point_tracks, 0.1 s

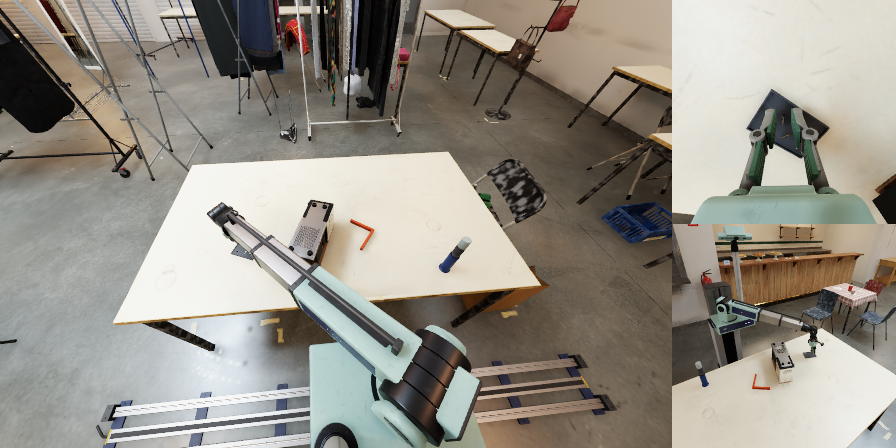R -436 75 1032, -4 48 87, 94 -27 19, 21. Base. Camera 1658, 0 -63 -78
0: (230.7, 227.1, 0.927)
1: (235.7, 240.5, 1.028)
2: (244.8, 238.0, 1.036)
base: (0.000, 0.000, 0.000)

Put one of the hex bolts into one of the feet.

0: (231.1, 228.3, 0.935)
1: (237.9, 241.0, 1.038)
2: (244.3, 239.5, 1.042)
